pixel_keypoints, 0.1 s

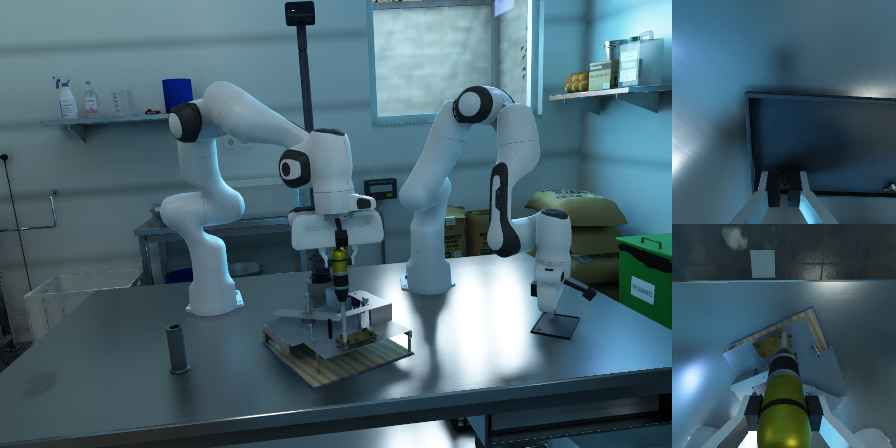R 7 80 1090, 8 98 15, -99 9 -8, 35. L 598 245 1371, 6 98 20, -52 20 -83, 6. Camera 572, -6 -98 -20

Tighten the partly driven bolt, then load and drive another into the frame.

R498471500512551499492553500 L715570497713633500714630495
